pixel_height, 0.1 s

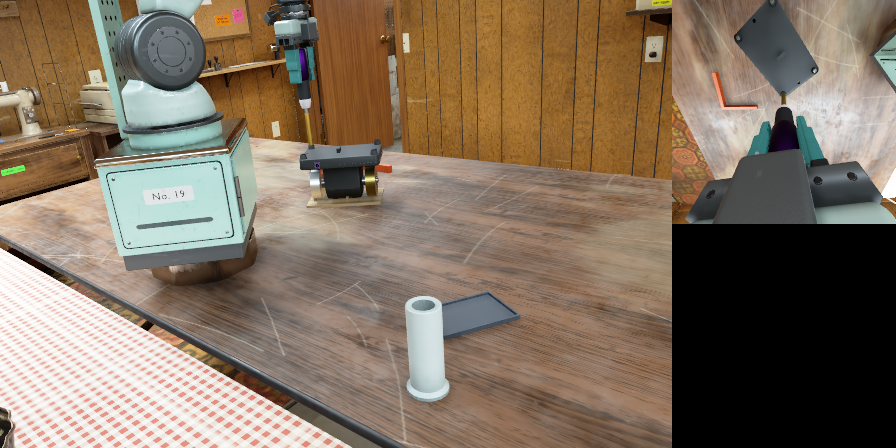R -91 127 1323, 0 100 0, -58 0 -81, 35. Camera 408, -4 35 94, 99 10 0

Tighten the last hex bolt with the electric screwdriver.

R301077279500500500465
